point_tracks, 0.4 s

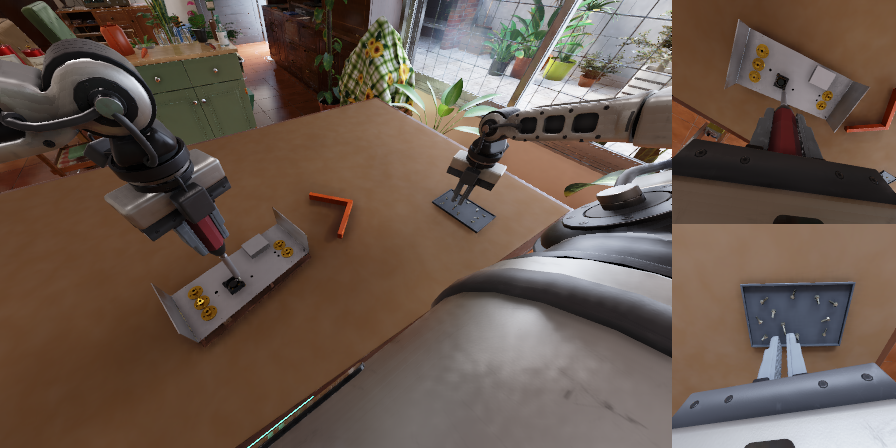R 342 -71 625, -1 65 76, 75 50 -42, 9. L -195 22 347, 0 64 77, 54 -64 54, 28. Base. Head -33 50. Camera 477, 0 -64 -77
0: (478.8, 160.5, 0.534)
1: (452.4, 195.3, 0.631)
2: (462.7, 200.1, 0.619)
10: (164.1, 174.9, 0.255)
11: (221.9, 227.3, 0.360)
12: (195.5, 248.5, 0.334)
base: (0.000, 0.000, 0.000)
head: (-0.578, 0.872)

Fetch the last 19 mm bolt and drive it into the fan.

0: (478.0, 161.4, 0.537)
1: (452.1, 195.8, 0.634)
2: (462.5, 200.6, 0.621)
10: (163.6, 174.4, 0.254)
11: (214.4, 232.9, 0.351)
12: (203.4, 241.7, 0.341)
head: (-0.575, 0.870)
